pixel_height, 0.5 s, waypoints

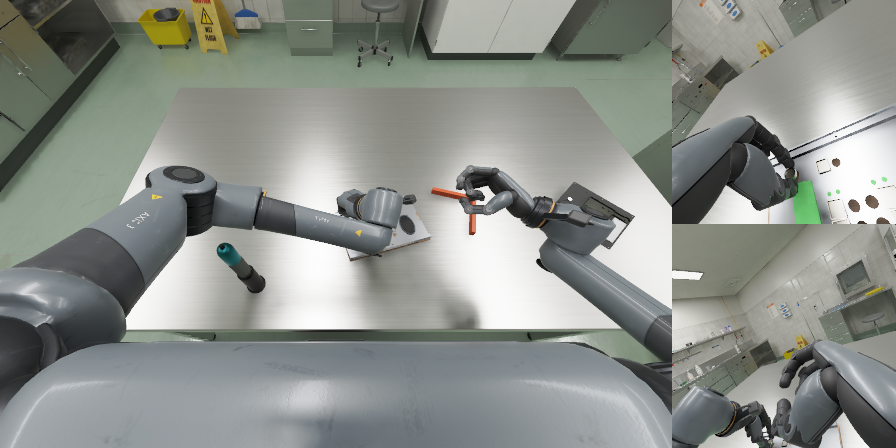R 259 435 324, -94 34 0, -9 -25 96, 5, tips 17 31 108, 25 61 109, 6 44 74, -13 41 67. L 53 616 380, 0 100 0, 53 0 -85, 4, tips 17 -31 124, 25 -59 125, 6 -44 67, -13 -42 60. Base. Head 0 60. Camera 650, 0 87 50, 100 0 0

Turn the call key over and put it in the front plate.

R456194214500500500499t500501500i500500500m500500500r500500500 L353217029500500499496t501495499i499506498m500500500r500500500 E499500
